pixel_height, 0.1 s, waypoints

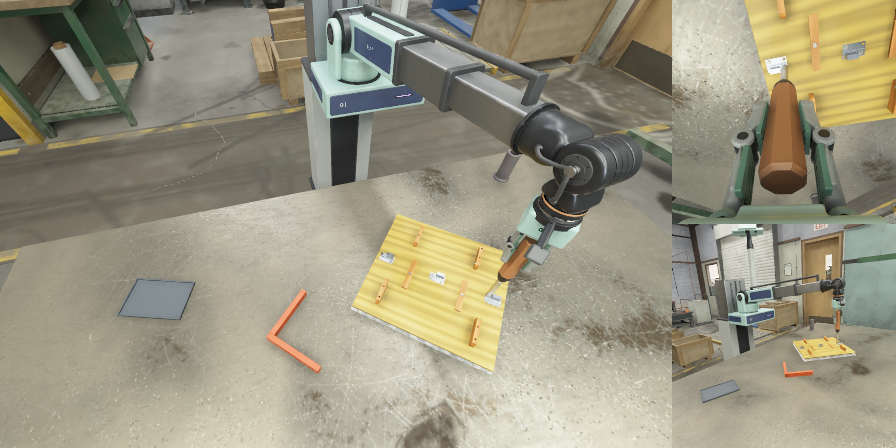R 345 493 317, 0 100 -1, -82 1 58, 27. Base. Camera 670, -1 77 64, 100 1 0

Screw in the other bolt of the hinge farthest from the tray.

R517259172500500500482 B500500500
